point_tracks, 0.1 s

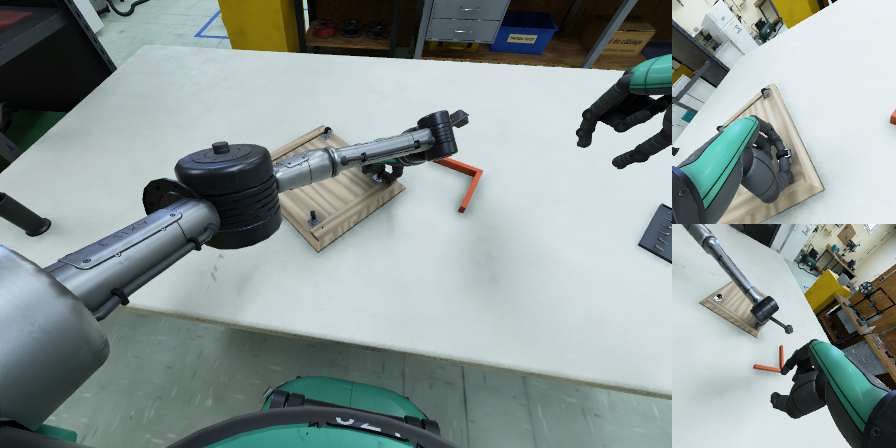R 343 -97 363, 2 56 83, -57 -67 47, 17, tips 15 24 125, 15 70 125, 7 44 74, -10 40 66, -21 39 60. L 105 -112 670, -1 53 85, 65 65 -40, 0, tips 18 -37 105, 19 -58 107, 6 -45 63, -10 -44 56, -22 -42 51. Base. Head 10 48. Camera 515, -2 -56 -83
0: (703.2, 45.8, 0.264)
1: (619.9, 155.2, 0.355)
2: (590.0, 139.2, 0.372)
3: (0.015, 0.024, 0.125)
4: (0.015, 0.070, 0.125)
5: (0.007, 0.044, 0.074)
6: (-0.010, 0.040, 0.066)
7: (-0.021, 0.039, 0.060)
10: (388.1, 134.7, 0.569)
11: (382.6, 177.7, 0.666)
12: (376.6, 172.8, 0.674)
13: (0.018, -0.037, 0.105)
14: (0.019, -0.058, 0.107)
15: (0.006, -0.045, 0.063)
16: (-0.010, -0.044, 0.056)
17: (-0.022, -0.042, 0.051)
base: (0.000, 0.000, 0.000)
head: (0.171, 0.841)

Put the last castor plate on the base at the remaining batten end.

0: (702.8, 45.8, 0.264)
1: (619.5, 155.1, 0.355)
2: (589.9, 139.1, 0.372)
4: (0.015, 0.070, 0.126)
5: (0.006, 0.043, 0.074)
10: (387.6, 134.4, 0.571)
11: (382.3, 177.3, 0.669)
12: (376.2, 172.4, 0.677)
13: (0.018, -0.042, 0.103)
14: (0.019, -0.053, 0.105)
15: (0.006, -0.044, 0.063)
17: (-0.021, -0.041, 0.051)
